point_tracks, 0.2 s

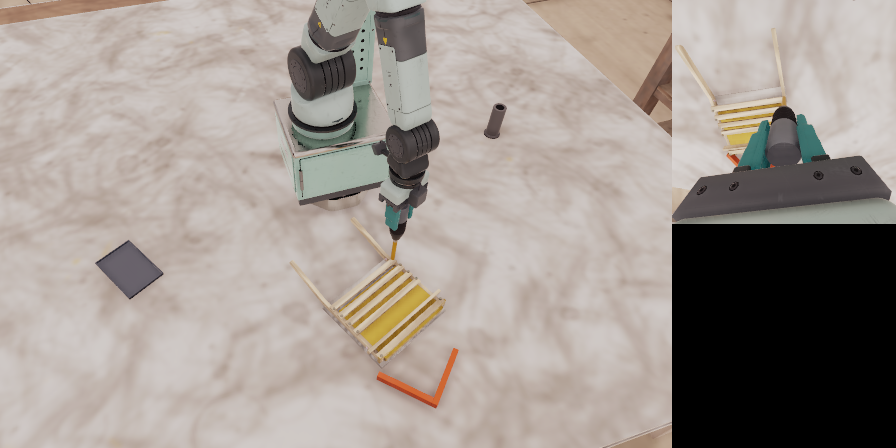R 135 -15 1057, -1 61 79, 72 -55 43, 36. Camera 1010, 0 -62 -78
0: (404.6, 177.4, 0.962)
1: (389.2, 223.1, 1.045)
2: (406.6, 209.0, 1.069)

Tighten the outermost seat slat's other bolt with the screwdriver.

0: (404.7, 177.0, 0.961)
1: (394.9, 218.1, 1.051)
2: (401.2, 213.0, 1.060)
